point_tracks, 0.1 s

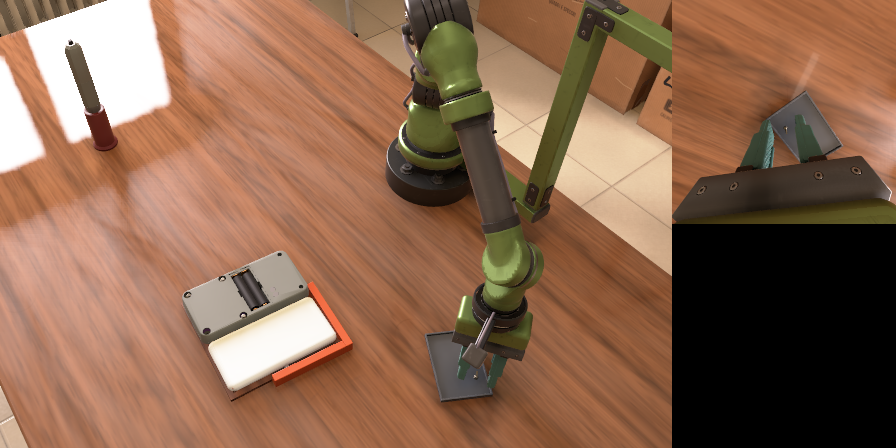R 204 212 961, -5 75 66, -95 -24 20, 32. Camera 912, 0 -65 -76
0: (494.6, 315.1, 0.882)
1: (495.2, 375.6, 0.956)
2: (459.5, 365.2, 0.966)

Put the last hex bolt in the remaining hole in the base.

0: (494.3, 315.9, 0.884)
1: (495.0, 376.2, 0.957)
2: (459.3, 365.9, 0.968)
